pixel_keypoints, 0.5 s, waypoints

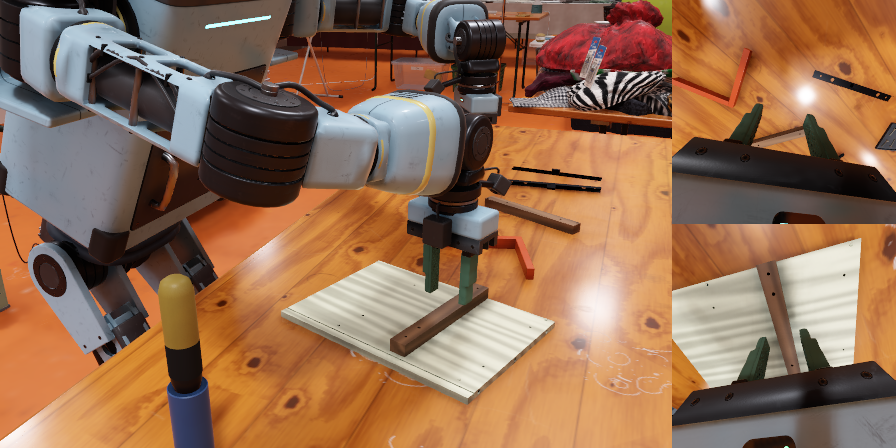R 153 88 888, 2 93 37, 74 24 -63, 43. L 249 -123 1201, 1 93 38, -12 -37 92, 58. Base. Camera 471, -2 -93 -37

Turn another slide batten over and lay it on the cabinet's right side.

R574405376550537385593559380 L652315520631403512664417526
